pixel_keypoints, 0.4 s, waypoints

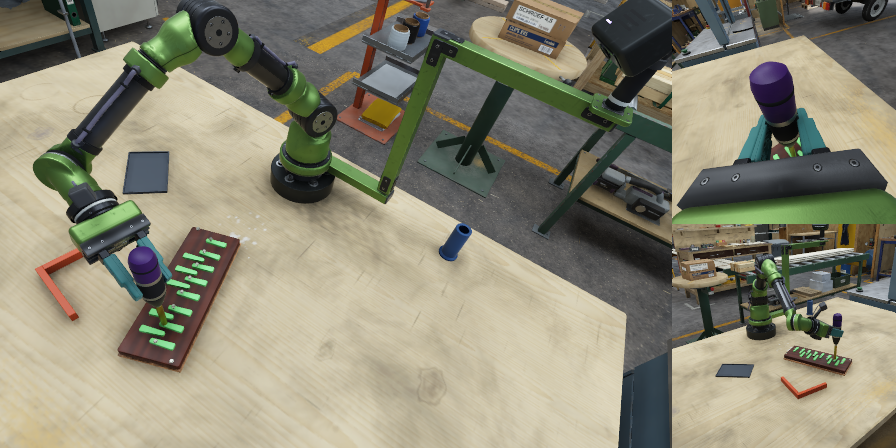R -282 89 573, 60 80 -1, -65 49 -58, 37. Camera 1460, 18 -64 -74

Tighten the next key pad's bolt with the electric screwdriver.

R268495505320582487308593525
